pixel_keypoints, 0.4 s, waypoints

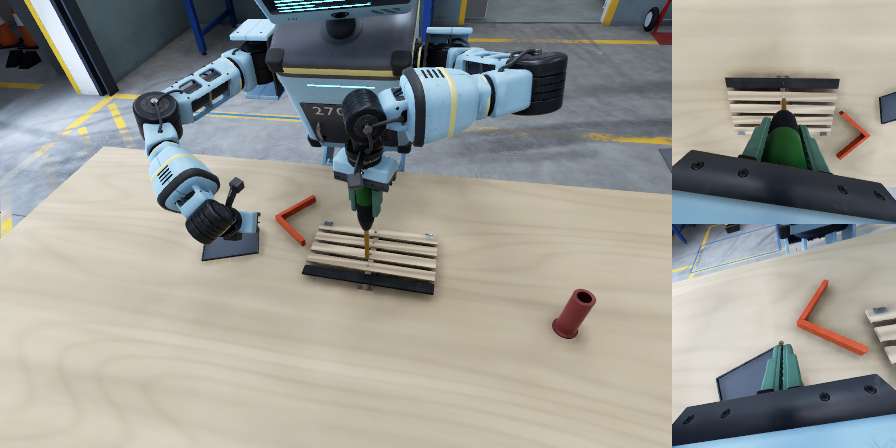R -218 -11 1007, 18 -3 98, 98 8 -18, 2. L 61 -35 815, 7 71 70, -89 -27 37, 37. Base. Camera 767, -7 -71 -70

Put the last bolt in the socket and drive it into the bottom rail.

R382500512419490491423494488 L527401499524471491533474507 B500500500
